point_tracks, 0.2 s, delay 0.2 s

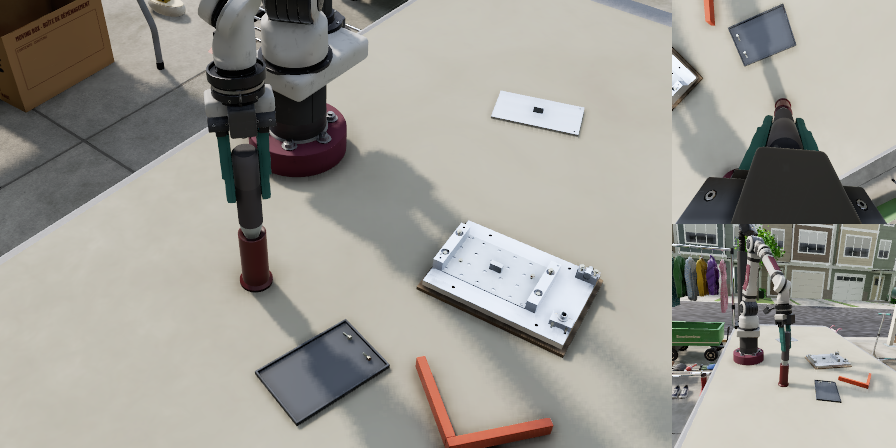R -114 -44 981, 2 81 58, -98 12 -14, 33. Camera 821, 1 -72 -69
0: (238.9, 105.3, 0.912)
1: (267.5, 187.0, 0.985)
2: (226.6, 191.6, 0.978)

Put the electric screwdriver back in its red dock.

0: (239.3, 108.1, 0.916)
1: (274.2, 188.7, 0.990)
2: (220.4, 194.8, 0.980)
